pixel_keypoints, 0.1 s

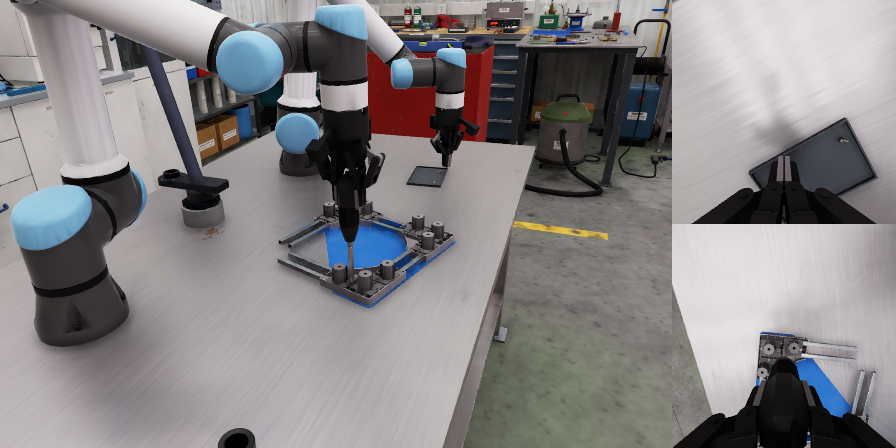R 22 -54 868, 5 90 43, -83 -20 53, 34. L 317 -188 1440, 5 90 43, -77 31 -56, 0. Camera 1283, -4 -90 -43

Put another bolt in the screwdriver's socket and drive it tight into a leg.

R509350500523455503501450497 L611339500607402500611400500
